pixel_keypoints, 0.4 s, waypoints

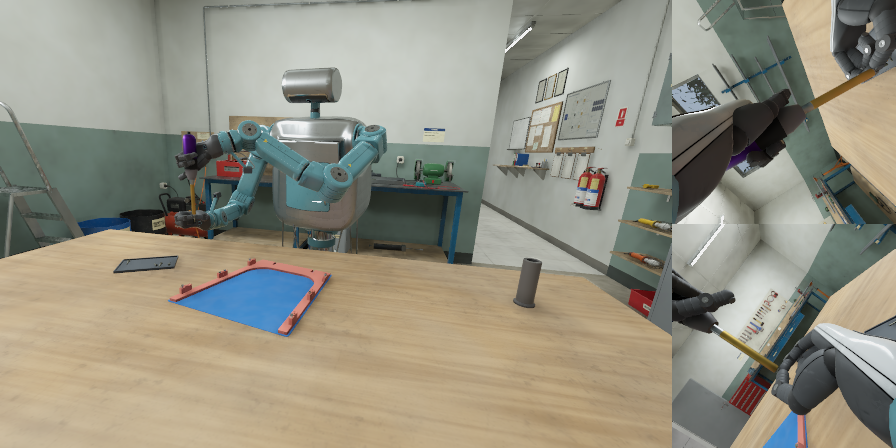R -403 -16 867, 58 3 -81, -81 10 -58, 0, tips 18 40 106, 19 52 107, 7 45 63. L -422 -150 792, -41 52 -75, 90 9 -43, 0, tips 66 -96 79, 21 -30 75, 5 -27 62. Base. Camera 353, 4 -97 -24

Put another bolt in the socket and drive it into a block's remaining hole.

R351489500t501504498i501495497m500500500 L371389500342413498335412503t498500501i500499493m500495495 B500499500
